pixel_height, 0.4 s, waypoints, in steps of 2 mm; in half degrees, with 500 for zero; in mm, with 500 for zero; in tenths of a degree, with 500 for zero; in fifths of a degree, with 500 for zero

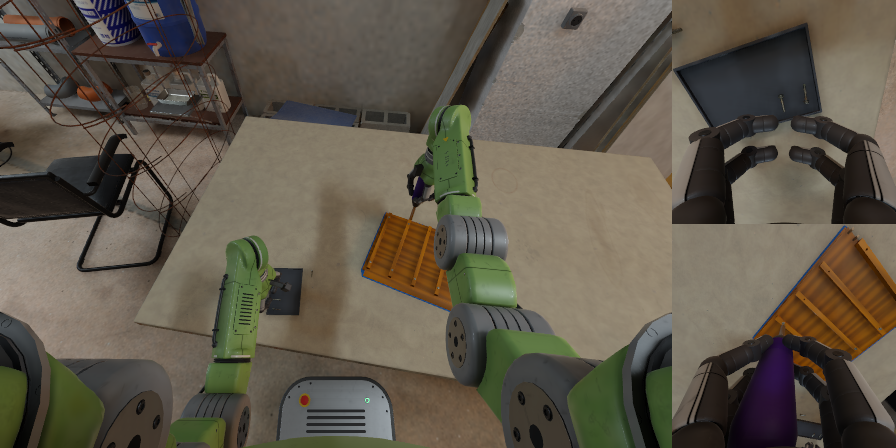R 255 655 541, -2 100 -1, 31 0 -95, 9, tips 19 -19 145, 18 6 145, -18 7 145, -18 -20 145. L -206 802 287, -4 100 1, -31 -1 -95, 12, tips 19 14 130, 18 -14 131, -18 -14 131, -18 14 131. Base. Head 0 56. Camera 1592, 0 83 56, 100 0 0

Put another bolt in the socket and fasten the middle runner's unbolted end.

R420195469500500500491t499517492i508473482m509478488r509526488 L268297380501500499500t500499500i500500500m500500499r500500499 B500500500
